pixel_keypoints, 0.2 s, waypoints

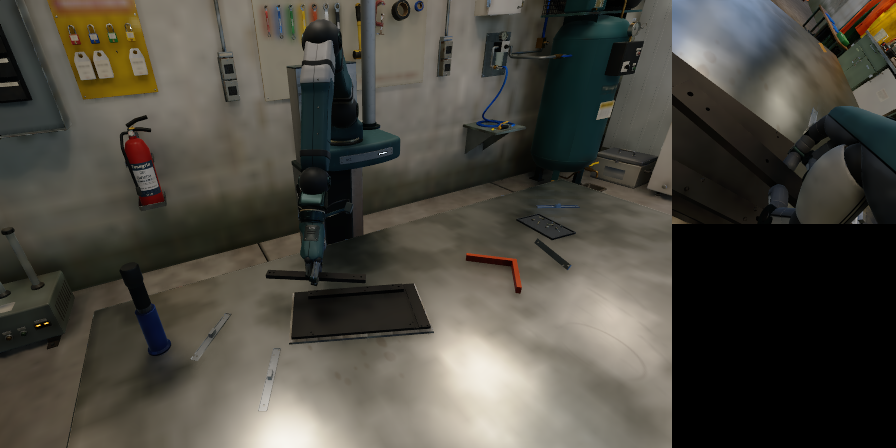R -47 134 874, 2 88 47, -12 47 -88, 8, tips 18 31 106, 18 64 108, 6 45 62. Base. Camera 600, -5 -88 -47

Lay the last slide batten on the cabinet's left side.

R497515501500576497499582506t501506498i501495498m500500500 B500500500
